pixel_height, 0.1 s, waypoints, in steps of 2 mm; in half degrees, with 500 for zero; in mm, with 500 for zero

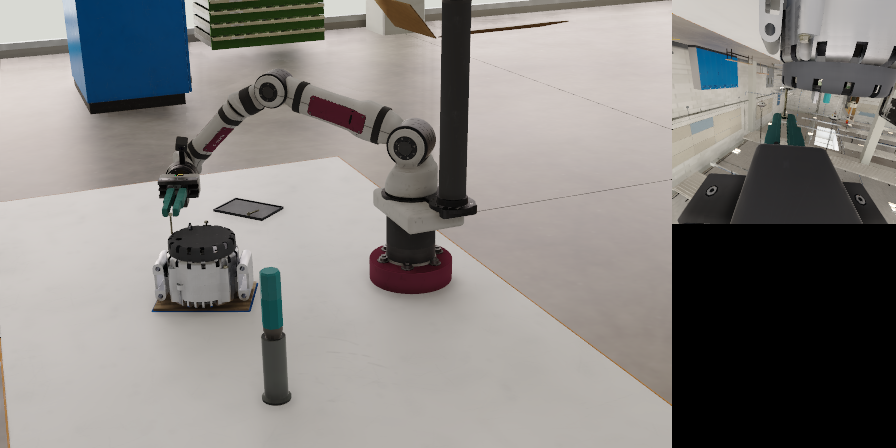R -335 619 1681, 1 8 -100, 100 1 1, 8. Camera 1561, -1 36 93, 100 2 0

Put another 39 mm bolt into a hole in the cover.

R170213468501500499492
